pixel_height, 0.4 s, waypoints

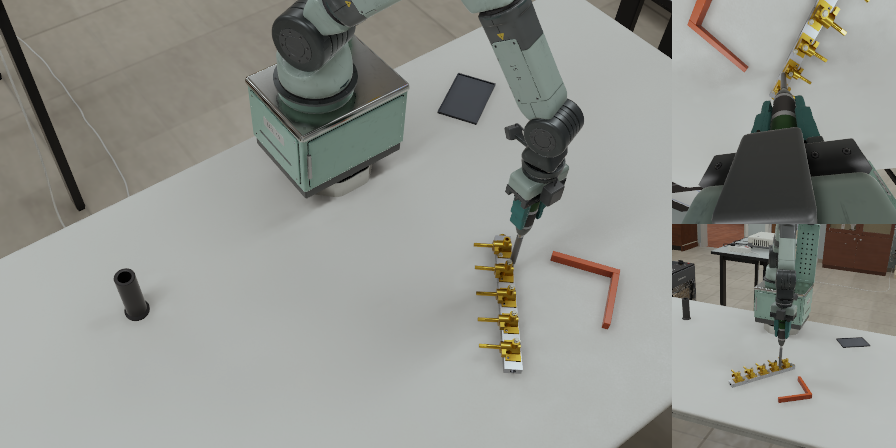R 339 1095 870, 0 100 0, -82 0 -57, 32. Camera 1276, 0 79 61, 100 0 0

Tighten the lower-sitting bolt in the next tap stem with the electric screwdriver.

R524215176500500500490
